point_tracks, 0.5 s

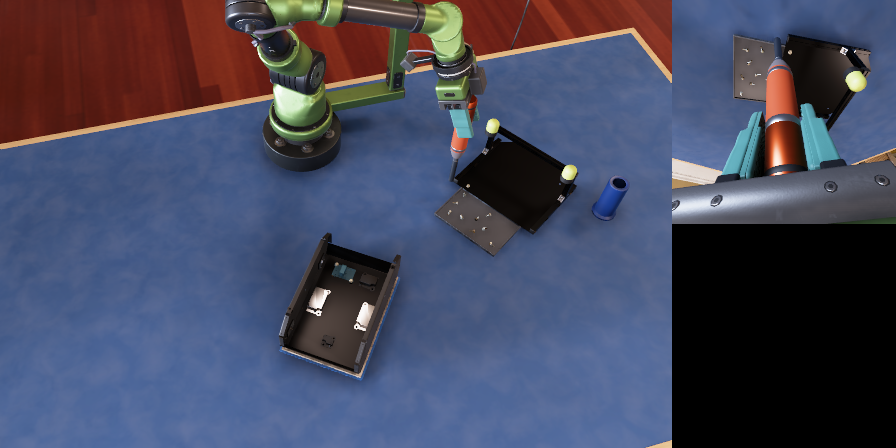R 242 -186 1205, 32 64 70, 35 -76 54, 35. Camera 1086, 0 -57 -82
0: (454.2, 69.7, 1.122)
1: (463.2, 132.3, 1.191)
2: (470.3, 112.1, 1.220)

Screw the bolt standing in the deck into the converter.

0: (475.5, 75.0, 1.137)
1: (485.2, 130.1, 1.215)
2: (487.6, 122.8, 1.226)
